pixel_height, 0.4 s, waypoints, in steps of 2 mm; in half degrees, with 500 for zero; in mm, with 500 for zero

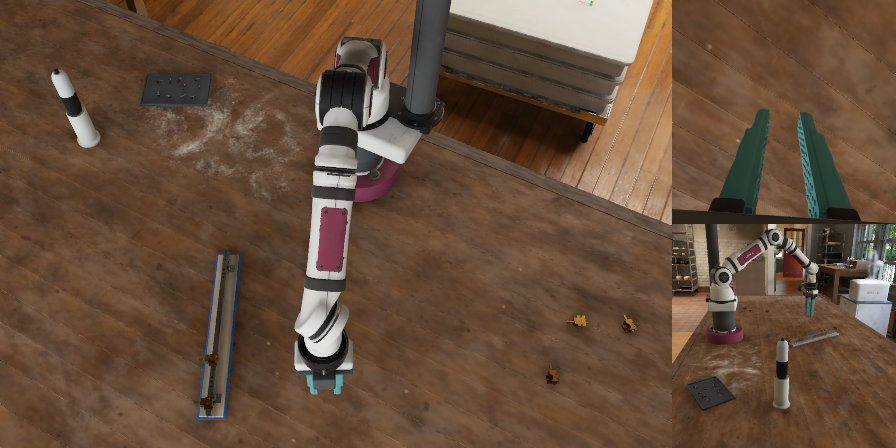R -25 1019 365, 0 100 -1, 100 0 2, 25. Camera 1848, -1 84 55, 100 1 0

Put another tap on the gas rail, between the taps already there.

R384382411500411500500
